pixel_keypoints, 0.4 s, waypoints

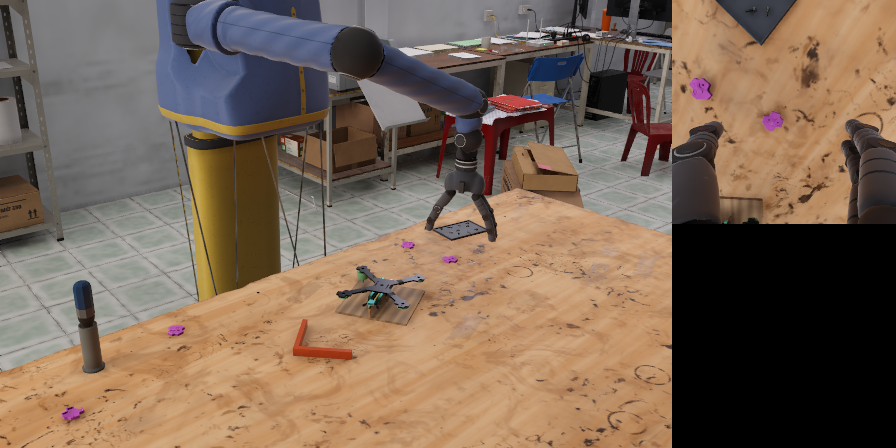R 355 13 2063, -1 93 37, 94 14 -32, 152, tips 0 -92 177, 15 90 178, -15 90 178. Base. Camera 893, 0 -93 -38

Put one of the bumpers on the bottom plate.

R624448500592506490652510510t500504500i500496500m500496500 B500501500
